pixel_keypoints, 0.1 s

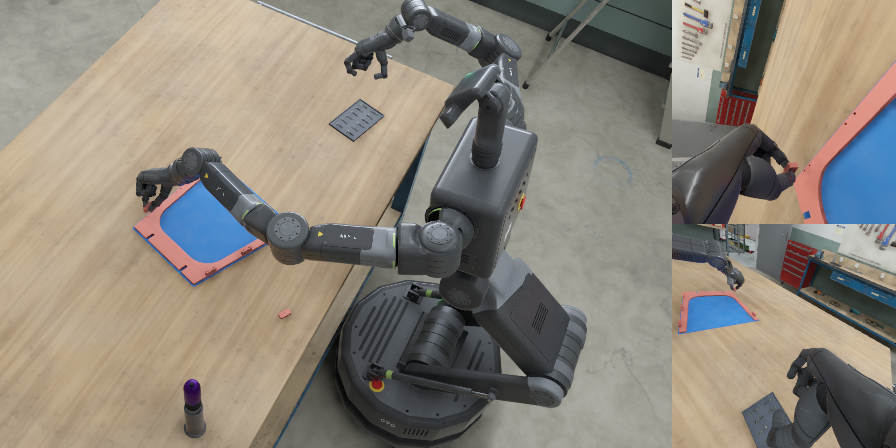R 79 -399 2094, -14 82 55, -99 -15 -4, 29, tips 16 17 107, 16 77 107, 6 44 75, -10 40 66, -21 40 59. L -474 -48 1932, -39 81 44, 80 53 -27, 0, tips 16 -39 124, 17 -56 126, 7 -45 63, -10 -43 56, -22 -42 51. Base. Camera 1631, 12 -58 -80

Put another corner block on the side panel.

R535220500537284500518280500t500499501i500500500m500500500r500500500l500500500 L327412501316474500311468500t502489496i501511496m500500500r500500500l500500501 B500500500
